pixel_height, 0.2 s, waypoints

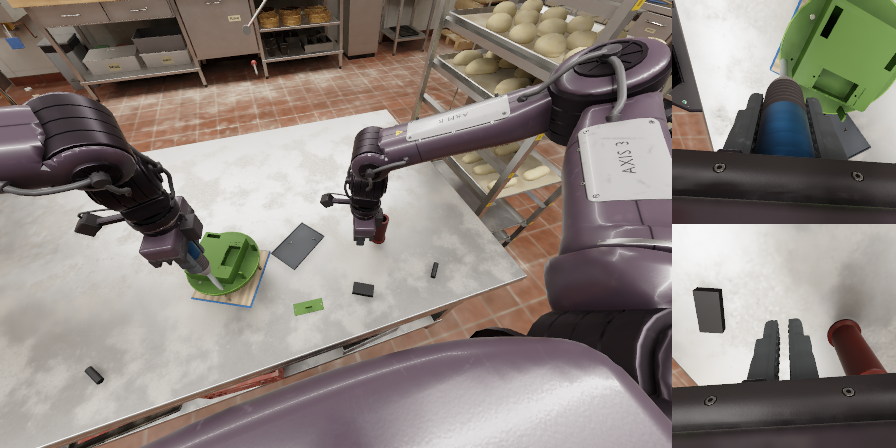R 66 563 371, 0 100 0, 3 0 100, 7. L -276 434 239, 0 100 -1, -20 1 98, 34. Base. Head -18 53. Camera 676, 0 80 60, 100 0 0

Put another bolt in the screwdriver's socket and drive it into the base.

R359238113500500501501 L196255239500500500466 B500500500
